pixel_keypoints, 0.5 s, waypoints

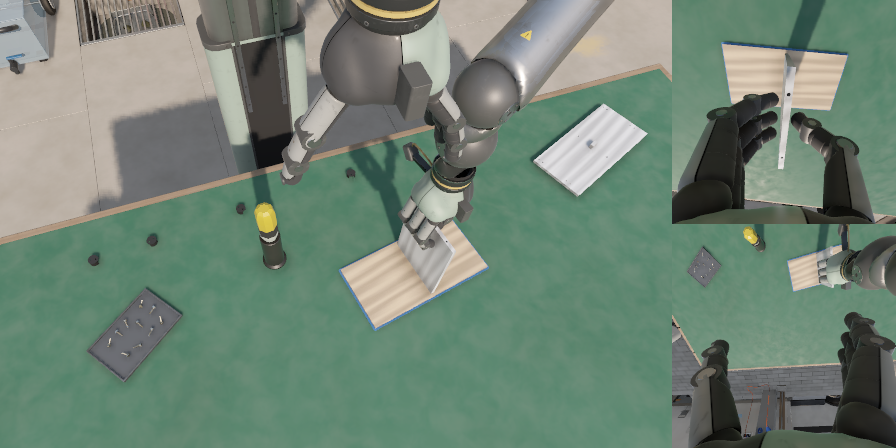R 32 -68 430, -2 49 87, 94 -28 18, 126, tips 0 -75 145, 23 74 147, 0 74 147, -23 74 147. L 161 5 803, -2 49 87, 87 -42 25, 15, tips 0 17 145, 23 -15 146, 0 -15 147, -23 -15 147. Base. Camera 1634, 2 -49 -87

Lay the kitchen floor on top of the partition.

R549224500 L608444500611488506575517493t500522500i500478500m500478500r500477500 B500500500
